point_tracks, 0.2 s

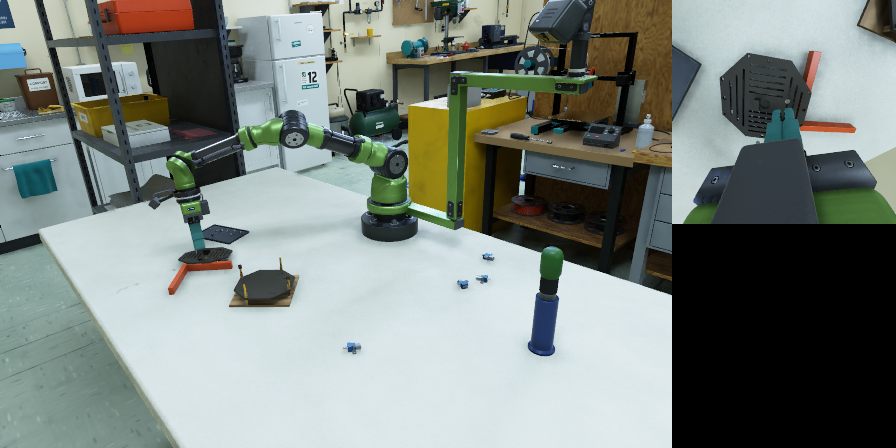R -373 55 1315, 15 96 25, 33 19 -93, 5. Camera 590, -6 -92 -38
0: (188.2, 200.4, 1.285)
1: (197.8, 242.1, 1.326)
2: (198.4, 244.2, 1.303)

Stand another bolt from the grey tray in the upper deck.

0: (189.2, 203.3, 1.288)
1: (198.6, 244.8, 1.329)
2: (199.2, 246.9, 1.307)
